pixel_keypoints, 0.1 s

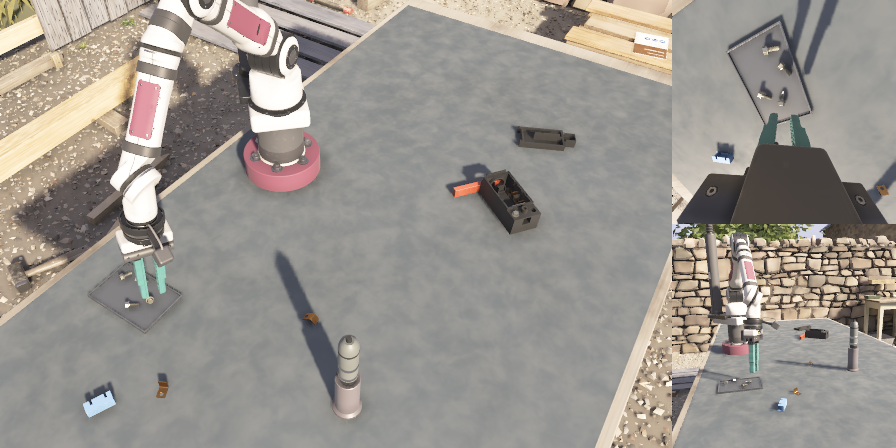R -322 113 1023, -11 74 67, 87 -26 43, 18. Camera 880, 0 -68 -73

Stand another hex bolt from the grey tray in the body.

R306516507300593507322584506
